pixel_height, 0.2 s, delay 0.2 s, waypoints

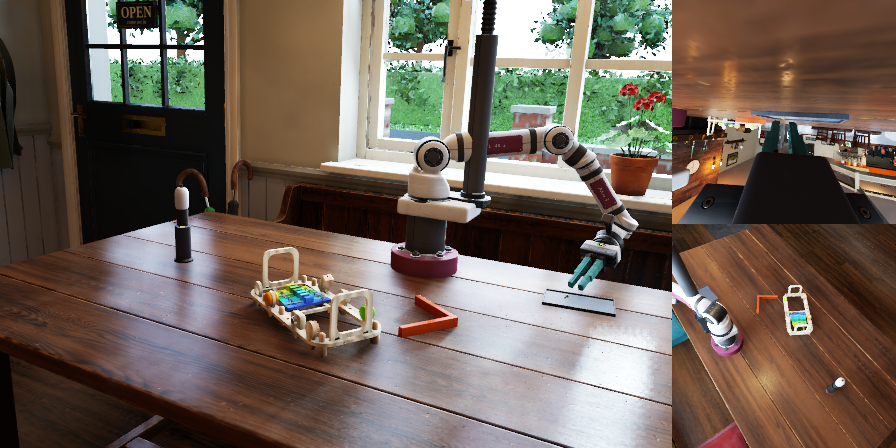R 570 444 1274, -65 43 -62, 69 0 -72, 12. Camera 471, 1 24 97, 100 -3 0

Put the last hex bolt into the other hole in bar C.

R575283026
